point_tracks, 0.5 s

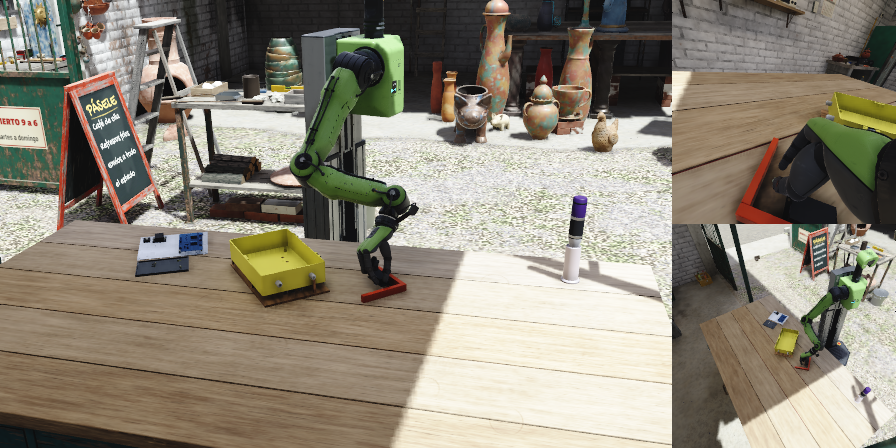R 115 143 1805, 20 98 -1, -88 17 -43, 4, tips 15 33 124, 16 60 126, 6 44 74, -10 40 66. Base. Camera 1590, -3 -93 -37
0: (369.9, 232.7, 1.807)
1: (383.0, 276.6, 1.810)
2: (375.1, 278.6, 1.800)
3: (0.015, 0.033, 0.124)
4: (0.016, 0.060, 0.126)
5: (0.006, 0.044, 0.074)
6: (-0.010, 0.040, 0.066)
base: (0.000, 0.000, 0.000)

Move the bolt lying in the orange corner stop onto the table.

0: (370.7, 239.2, 1.805)
1: (384.4, 282.9, 1.810)
2: (376.4, 285.1, 1.799)
4: (0.015, 0.060, 0.126)
5: (0.006, 0.043, 0.074)
6: (-0.010, 0.041, 0.065)
